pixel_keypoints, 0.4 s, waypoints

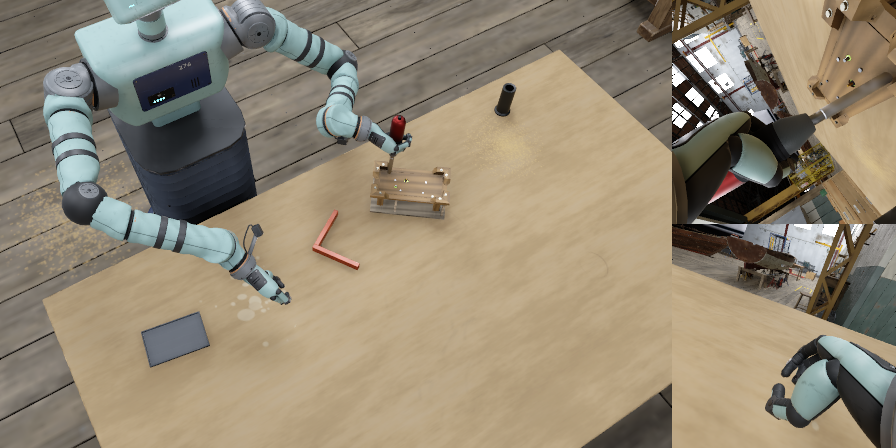R -118 158 1505, 47 28 84, 49 71 -51, 5, tips 15 27 90, 15 52 92, 5 36 62. L 184 -216 1649, 80 -23 55, -52 -73 45, 0, tips 12 -35 102, 17 -39 103, 4 -34 101. Base. Camera 1492, 0 -52 -86

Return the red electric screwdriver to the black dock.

R420583500447593500451605500t500501500i500500500m500500499 L553412489581389494585399498t506480491i498522485m501503498 B500500500
